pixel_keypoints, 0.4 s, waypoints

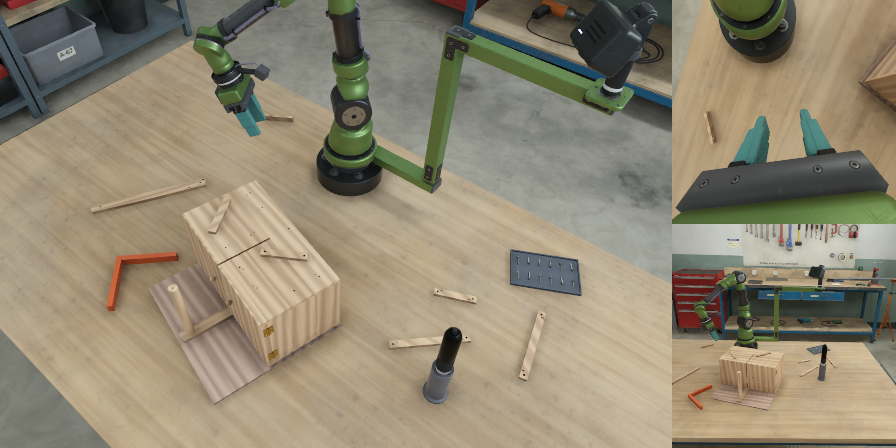R -189 -238 1294, 34 65 67, -13 74 -66, 44. Camera 1745, 0 -65 -76

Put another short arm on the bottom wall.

R400316602426358593420382597
